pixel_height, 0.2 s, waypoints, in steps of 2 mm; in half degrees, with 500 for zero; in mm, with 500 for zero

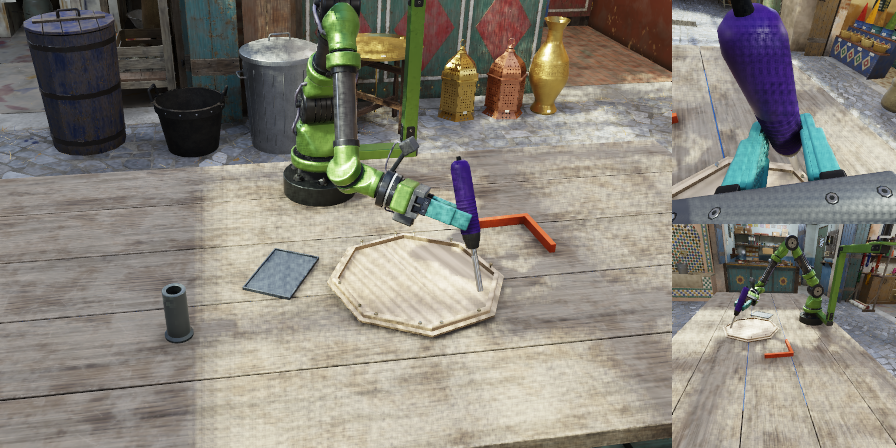R 224 603 1070, 92 24 -32, -23 -34 -91, 33. Camera 1527, 0 50 87, 100 -1 0

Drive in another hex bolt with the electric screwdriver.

R475194469504493503467
